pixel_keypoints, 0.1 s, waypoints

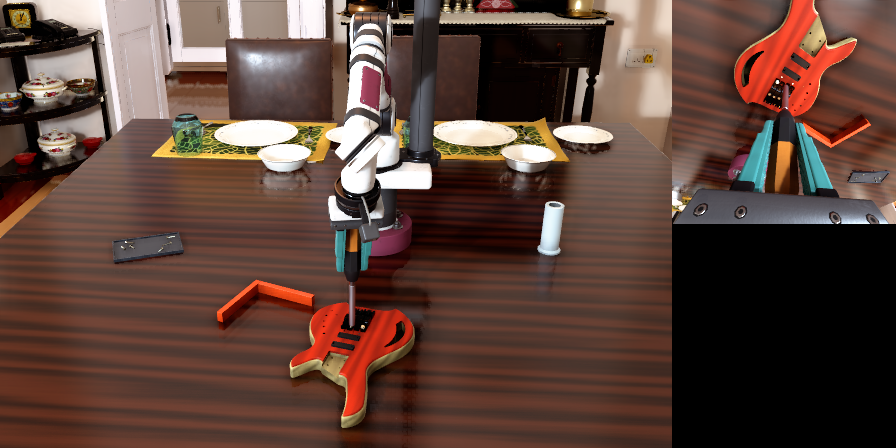R 27 65 1169, -3 71 70, -99 6 -10, 28. Camera 1467, -1 -91 -42

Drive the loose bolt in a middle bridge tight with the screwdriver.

R518480503525556502503558503
